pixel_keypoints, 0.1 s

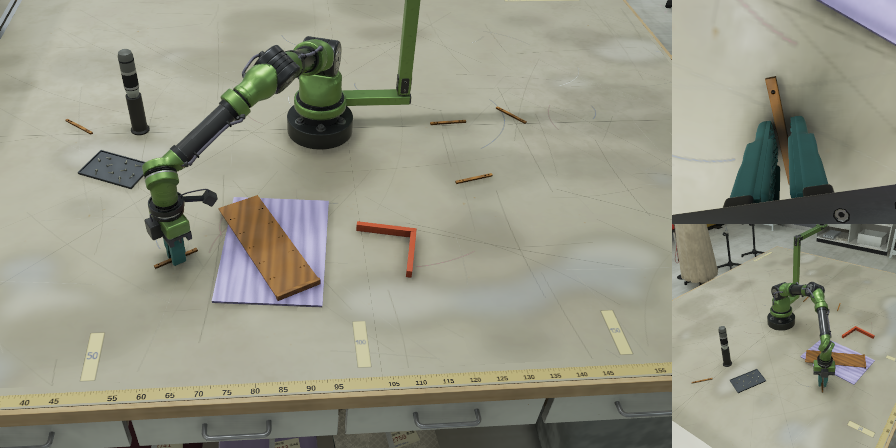R -336 65 1480, -2 73 69, 57 57 -59, 14. Camera 1079, 2 -73 -68

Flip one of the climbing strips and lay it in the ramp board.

R332483501339541498343550503
